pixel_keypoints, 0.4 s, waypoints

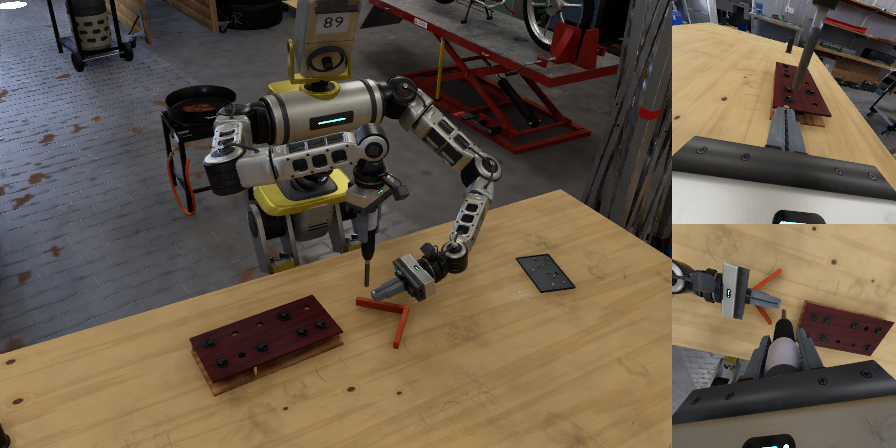R 69 16 1352, 0 84 55, -57 45 -69, 34. L 95 162 1453, -89 41 -23, -42 -50 75, 2. Base. Camera 1794, 0 -84 -55

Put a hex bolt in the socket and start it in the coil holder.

R534436501535507492530514510 L581573499535602496538607499 B500500500
